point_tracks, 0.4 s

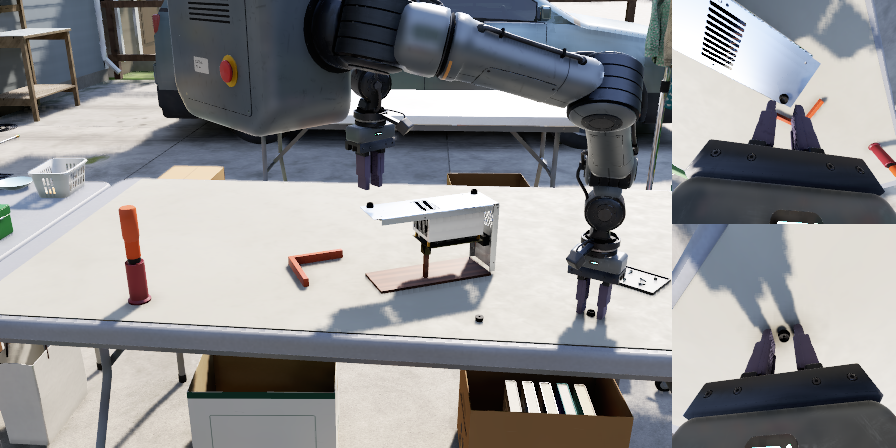R 501 166 1303, 2 94 35, -79 -20 58, 28. L 72 -89 1403, 1 93 36, -79 23 -56, 24. Base. Camera 642, -2 -93 -36
0: (597.9, 251.3, 1.261)
1: (603.2, 311.0, 1.289)
2: (578.2, 304.3, 1.317)
10: (369.4, 124.6, 1.360)
11: (361.1, 182.7, 1.391)
12: (377.1, 178.7, 1.416)
base: (0.000, 0.000, 0.000)

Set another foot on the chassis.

0: (597.9, 251.3, 1.261)
1: (595.9, 309.1, 1.297)
2: (585.4, 306.2, 1.309)
